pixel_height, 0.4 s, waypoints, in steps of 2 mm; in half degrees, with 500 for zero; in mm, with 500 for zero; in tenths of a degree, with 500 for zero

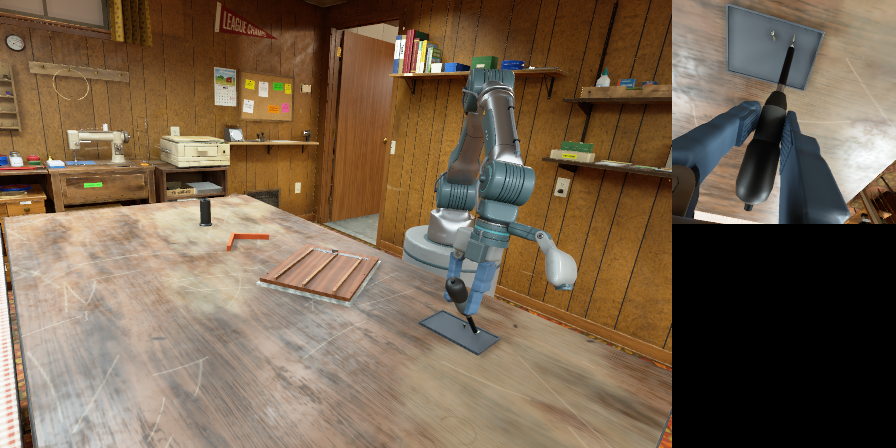R 287 348 672, -13 99 -7, 62 3 -78, 30. Base. Camera 1213, 2 28 96, 100 -7 0

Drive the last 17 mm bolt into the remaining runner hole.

R465312428512495487491
